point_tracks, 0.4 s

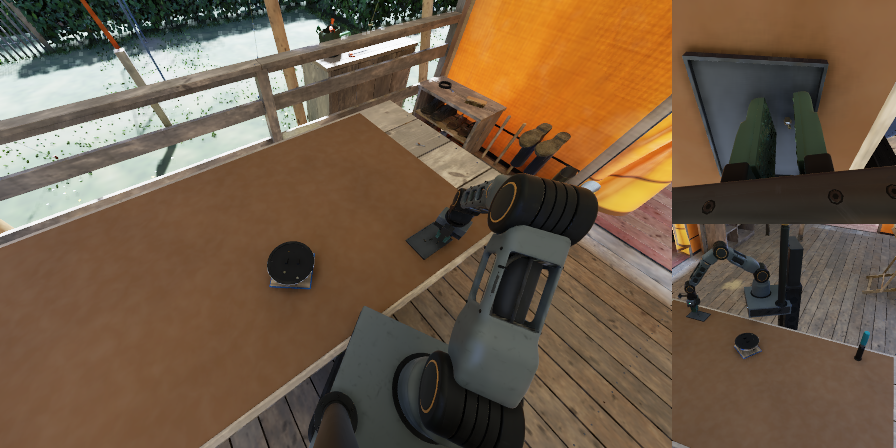R 391 40 821, 1 56 83, 74 56 -38, 18. Base. Head 25 56. Camera 736, 0 -56 -83
0: (457.3, 214.6, 0.721)
1: (437.9, 231.0, 0.828)
2: (447.4, 237.0, 0.814)
base: (0.000, 0.000, 0.000)
head: (0.437, 0.977)

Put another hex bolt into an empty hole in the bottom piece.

0: (454.9, 217.6, 0.732)
1: (436.5, 233.6, 0.839)
2: (444.9, 239.0, 0.826)
